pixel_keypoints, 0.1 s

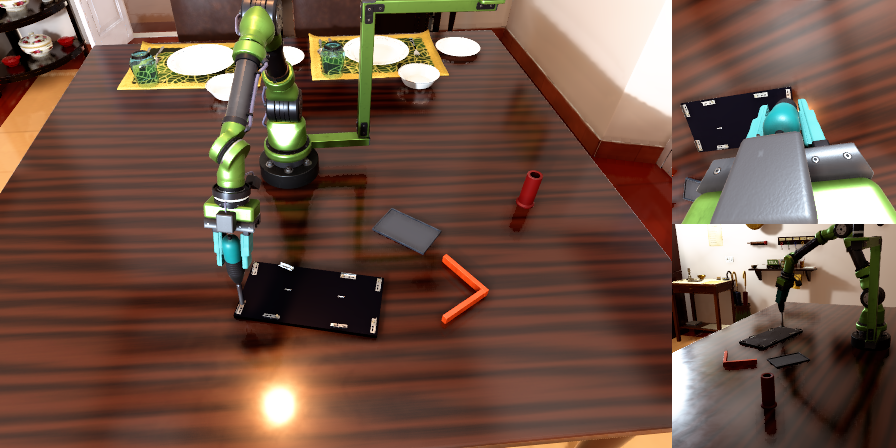R -200 68 933, -5 90 42, -99 -10 9, 40. Camera 865, 0 -71 -70

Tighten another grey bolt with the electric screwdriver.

R396466500411553501386549500
